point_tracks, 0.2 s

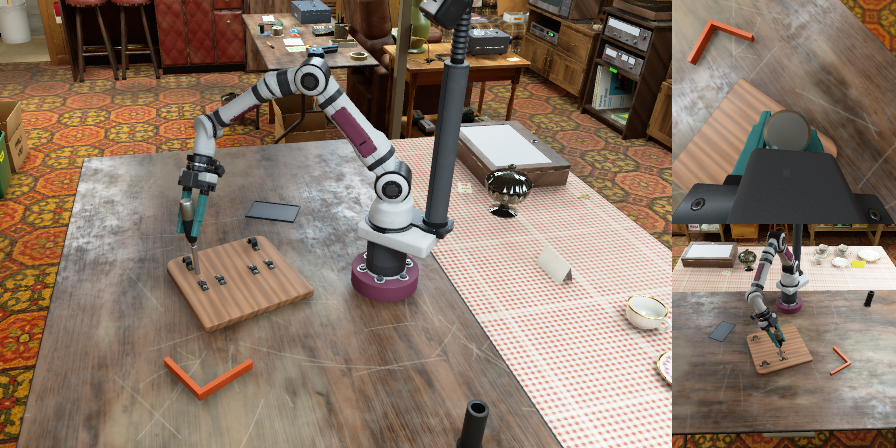R -343 14 1401, -20 98 1, -89 -18 42, 32. Camera 932, 3 -85 -52
0: (197.2, 178.2, 1.399)
1: (196.0, 231.0, 1.390)
2: (178.5, 226.8, 1.411)

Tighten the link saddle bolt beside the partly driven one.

0: (203.7, 178.3, 1.385)
1: (194.1, 229.7, 1.389)
2: (187.5, 227.3, 1.398)
